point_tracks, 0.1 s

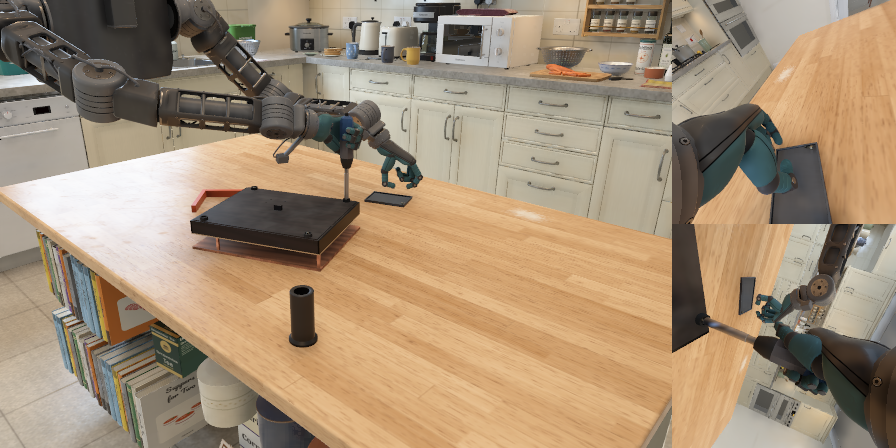R 74 -171 1247, 91 40 -12, 27 -34 90, 0, tips 65 96 78, 21 32 75, 5 29 62, -11 31 64. L 177 -93 1509, 0 97 25, -100 -2 7, 16, tips 18 -25 107, 17 -69 108, 6 -43 74, -10 -40 66. Base. Camera 521, -1 -92 -38
0: (319.8, 127.6, 1.261)
1: (366.9, 148.4, 1.238)
2: (368.8, 146.4, 1.256)
3: (0.065, 0.096, 0.078)
4: (0.021, 0.032, 0.075)
5: (0.005, 0.029, 0.062)
6: (-0.011, 0.031, 0.064)
10: (400.9, 145.0, 1.479)
11: (393.1, 188.8, 1.511)
12: (406.1, 189.0, 1.508)
13: (0.018, -0.025, 0.107)
14: (0.017, -0.069, 0.108)
15: (0.006, -0.043, 0.074)
16: (-0.010, -0.040, 0.066)
base: (0.000, 0.000, 0.000)

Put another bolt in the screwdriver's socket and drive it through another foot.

0: (320.3, 128.0, 1.263)
1: (367.4, 149.0, 1.239)
2: (369.3, 147.0, 1.257)
3: (0.065, 0.096, 0.080)
4: (0.021, 0.032, 0.070)
5: (0.005, 0.032, 0.058)
6: (-0.011, 0.033, 0.060)
10: (400.9, 145.0, 1.479)
11: (393.0, 188.9, 1.511)
12: (406.1, 189.1, 1.508)
13: (0.017, -0.025, 0.107)
16: (-0.010, -0.040, 0.065)
